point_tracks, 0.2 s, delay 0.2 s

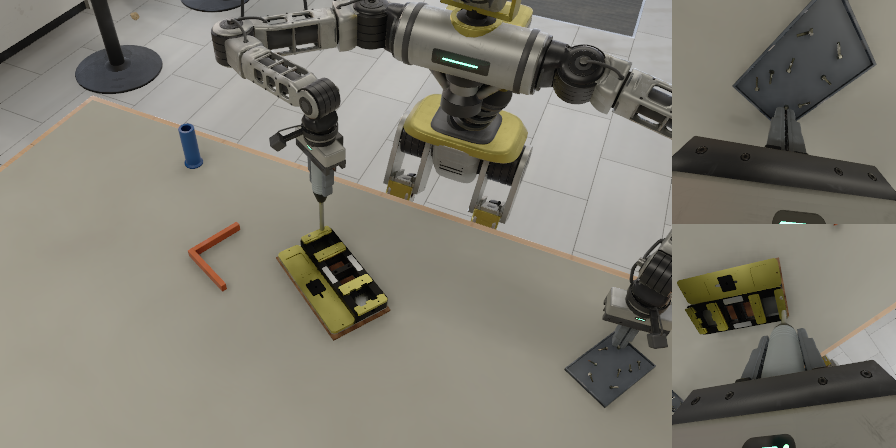R -31 -84 1241, 0 68 73, -55 -61 57, 38. L 550 225 1171, 0 68 74, -94 -25 23, 2. Base. Camera 1799, 0 -68 -74
0: (319.0, 136.3, 1.153)
1: (327.6, 190.4, 1.224)
2: (312.5, 174.3, 1.257)
10: (642.5, 303.3, 1.082)
11: (613.5, 337.5, 1.173)
12: (625.3, 340.8, 1.168)
base: (0.000, 0.000, 0.000)

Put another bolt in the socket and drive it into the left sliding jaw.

0: (318.6, 138.7, 1.157)
1: (325.8, 191.1, 1.232)
2: (313.4, 177.8, 1.259)
10: (618.8, 289.7, 1.077)
11: (586.3, 319.9, 1.174)
12: (596.1, 325.6, 1.167)
